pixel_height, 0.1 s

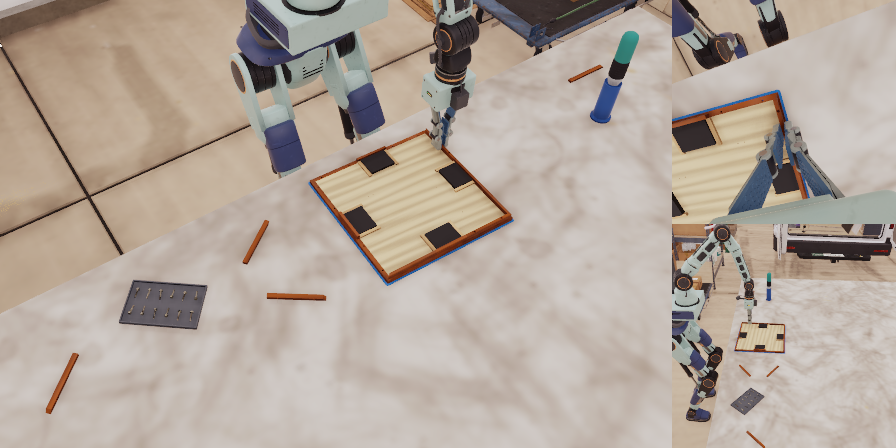R 221 1068 1108, 0 100 0, 86 0 51, 5. Base. Camera 1099, -1 78 63, 100 1 0

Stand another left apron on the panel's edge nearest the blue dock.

R439138031500500500514
